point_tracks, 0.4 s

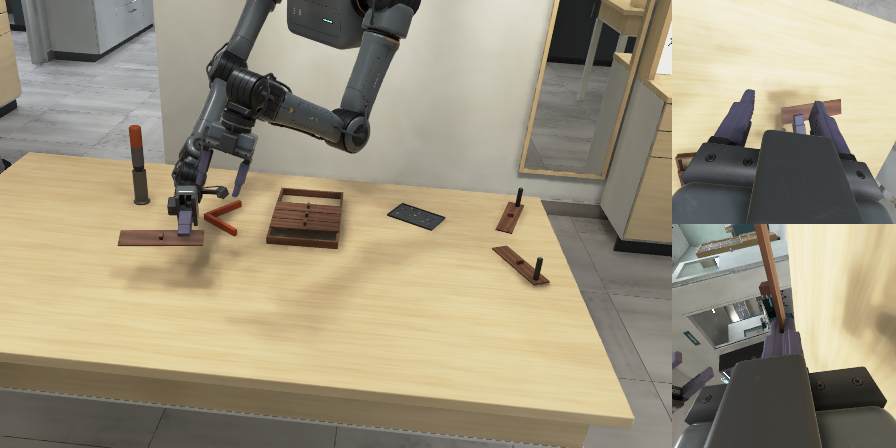R -361 23 1528, 9 70 -71, -8 71 70, 4. L -246 -83 1347, -32 91 24, -94 -33 -4, 68. Base. Camera 893, 6 -88 -48
0: (187.0, 198.8, 1.613)
1: (182.8, 229.3, 1.520)
2: (183.6, 236.3, 1.537)
10: (234.2, 129.0, 1.318)
11: (197.7, 176.5, 1.346)
12: (237.7, 190.3, 1.349)
base: (0.000, 0.000, 0.000)

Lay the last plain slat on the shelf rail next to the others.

0: (196.0, 200.2, 1.616)
1: (195.5, 229.5, 1.521)
2: (196.0, 237.1, 1.538)
10: (234.0, 128.9, 1.318)
11: (197.5, 176.4, 1.345)
12: (237.5, 190.2, 1.349)
